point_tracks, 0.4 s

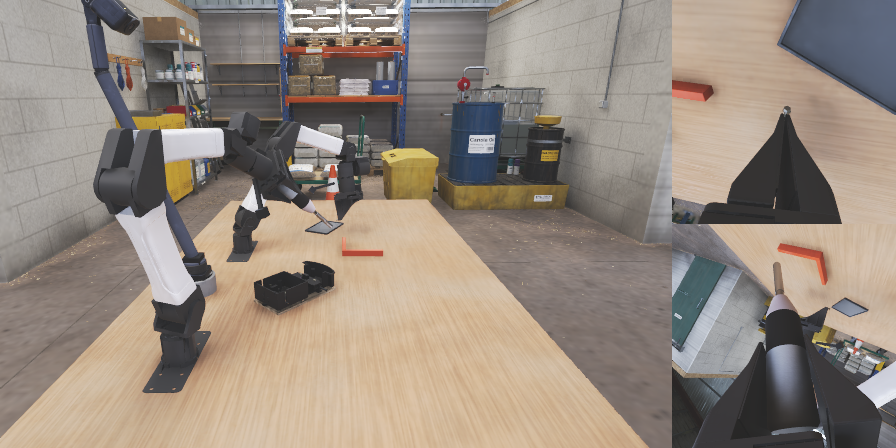R -108 -70 1054, 58 28 76, -76 51 39, 36. L 14 -25 1552, 13 99 11, 19 -13 97, 2. Camera 498, -1 -96 -30
0: (257.8, 177.8, 0.962)
1: (300.2, 189.1, 1.043)
2: (284.1, 201.1, 1.065)
10: (334.4, 184.2, 1.539)
11: (339.2, 216.0, 1.562)
12: (338.1, 216.6, 1.541)

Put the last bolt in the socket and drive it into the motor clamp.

0: (257.9, 177.7, 0.963)
1: (298.7, 190.2, 1.045)
2: (285.5, 200.0, 1.063)
10: (340.2, 183.6, 1.478)
11: (346.0, 217.1, 1.486)
12: (346.0, 217.0, 1.466)
